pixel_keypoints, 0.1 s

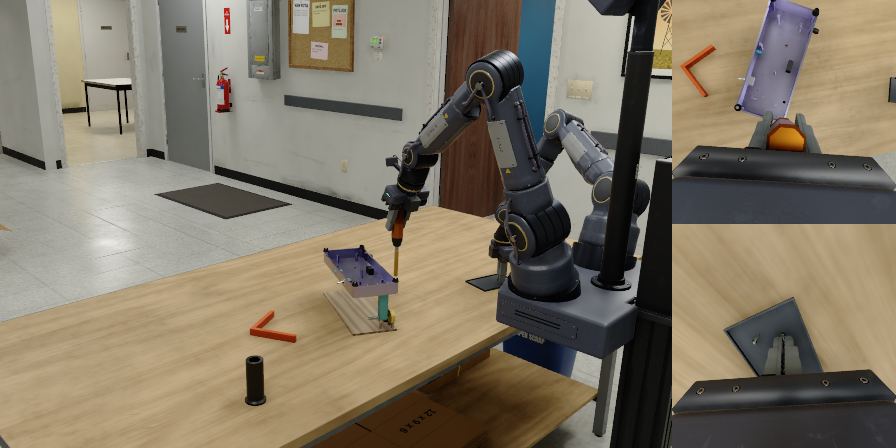R 539 179 2167, -1 96 28, 17 28 -95, 2. L 157 1 1751, -21 76 61, 87 -13 47, 29. Base. Camera 793, 1 -96 -28

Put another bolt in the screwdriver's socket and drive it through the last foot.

R666528500661578502665583498 L571445500562498496555500504
